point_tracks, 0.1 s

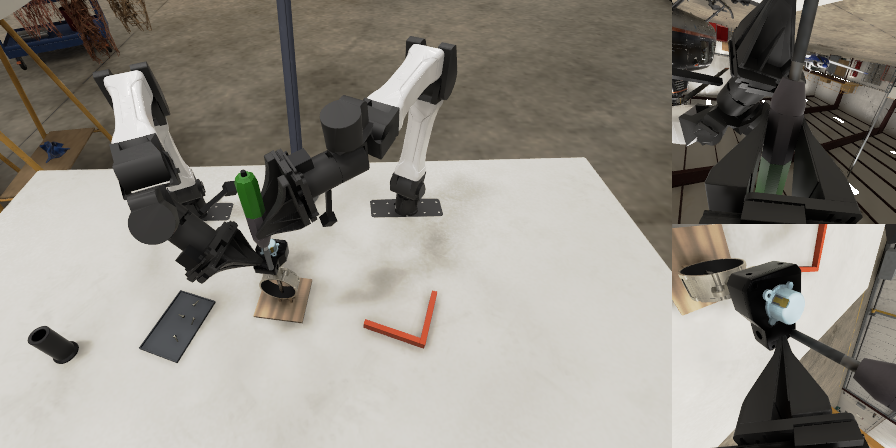R -146 64 639, 70 63 35, 70 -49 -52, 0. L -122 5 557, -87 47 -15, 45 66 -61, 30. Camera 717, -3 -66 -75
0: (201.4, 216.6, 0.597)
1: (252.4, 260.4, 0.644)
2: (258.8, 255.6, 0.634)
10: (324.8, 192.1, 0.574)
11: (264.2, 236.7, 0.541)
12: (254.2, 216.0, 0.572)

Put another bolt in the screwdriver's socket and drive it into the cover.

0: (201.4, 216.6, 0.597)
1: (252.4, 260.5, 0.644)
2: (258.9, 255.5, 0.634)
10: (324.8, 191.8, 0.574)
11: (263.1, 234.4, 0.544)
12: (255.1, 217.7, 0.569)
